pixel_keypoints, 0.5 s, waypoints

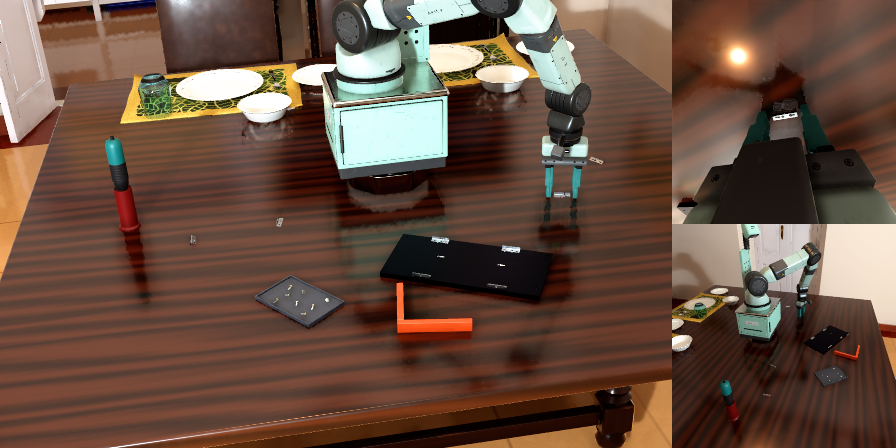R 503 -75 1976, 7 87 49, 98 4 -21, 46. Camera 947, -6 -87 -49

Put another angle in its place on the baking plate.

R726376500712449499734450501
